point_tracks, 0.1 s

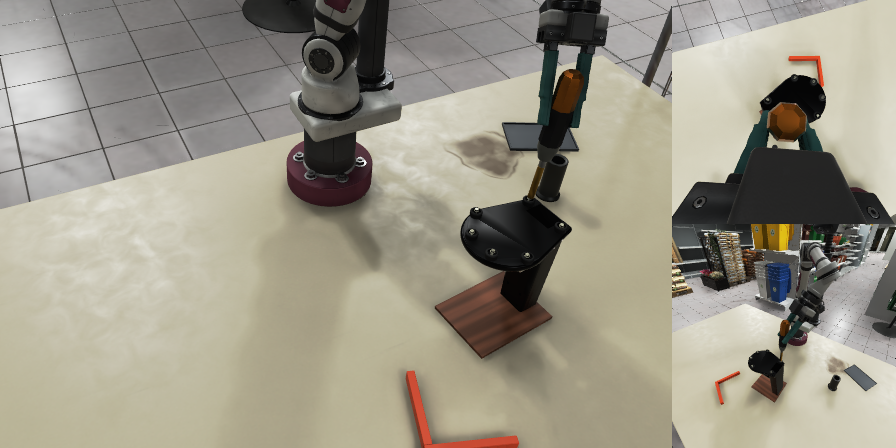R 305 -145 915, -9 98 17, -100 -9 -3, 30. Camera 871, 2 -72 -69
0: (571.3, 26.4, 0.894)
1: (576.1, 118.5, 0.916)
2: (539.9, 115.2, 0.915)

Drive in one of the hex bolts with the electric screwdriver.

0: (571.2, 27.1, 0.895)
1: (565.3, 118.1, 0.916)
2: (550.8, 116.8, 0.916)
